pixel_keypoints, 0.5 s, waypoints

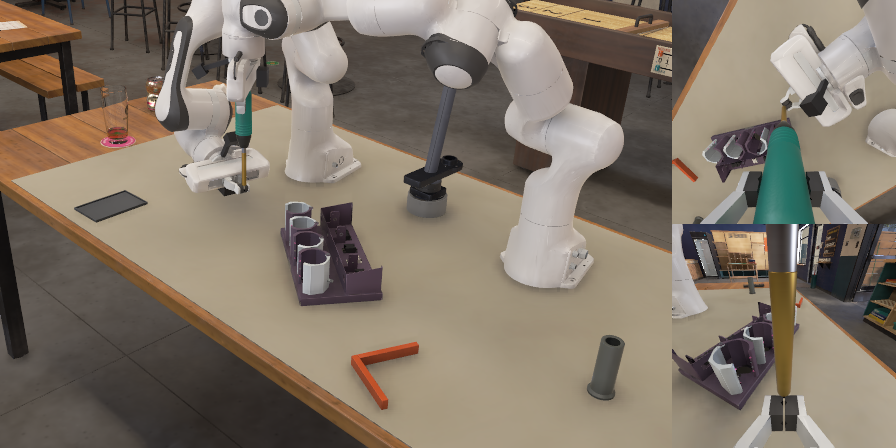R -216 -83 1810, 56 58 -59, -81 24 -54, 2. L -200 -260 1708, -6 89 45, 7 -45 89, 36. Camera 888, 4 -89 -46

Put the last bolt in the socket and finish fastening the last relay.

R380402500411441503397446498 L407238500409315498405325503
